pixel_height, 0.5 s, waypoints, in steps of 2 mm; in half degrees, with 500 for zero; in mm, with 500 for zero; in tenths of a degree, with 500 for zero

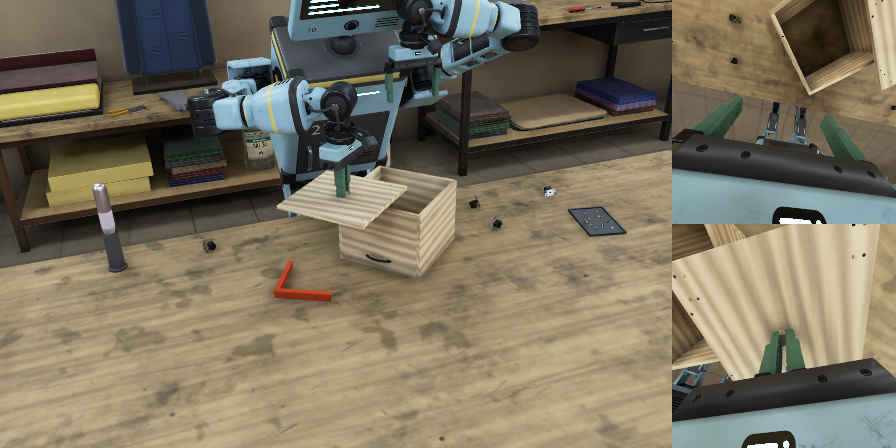R -14 643 1359, 0 100 0, -51 0 -86, 7. L 168 507 1614, -1 100 0, -96 -1 -29, 110. Base. Camera 1622, -2 47 88, 100 5 0

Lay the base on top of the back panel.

R342189490500500500493 L412093558500500500500 B465580502
